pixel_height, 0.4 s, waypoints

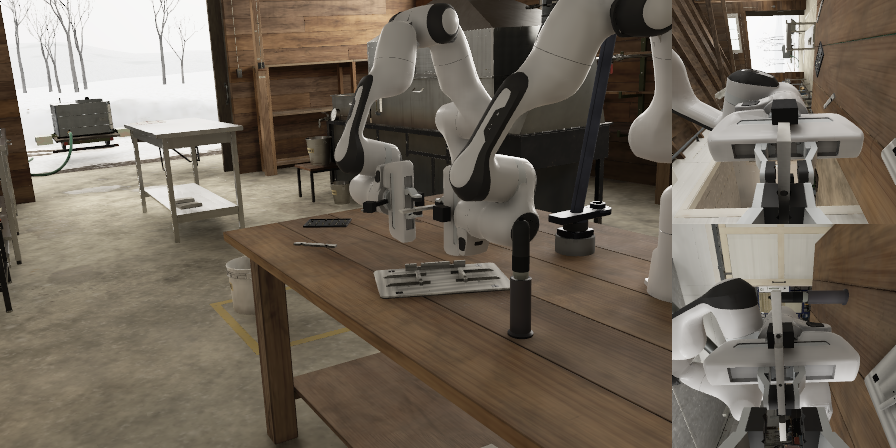R 172 338 1498, 45 0 -89, 0 100 0, 22. L 222 336 1461, -45 1 89, -2 100 -2, 6. Camera 523, -2 24 97, 100 6 0

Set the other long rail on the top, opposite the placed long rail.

R416204185 L439206186502499499494
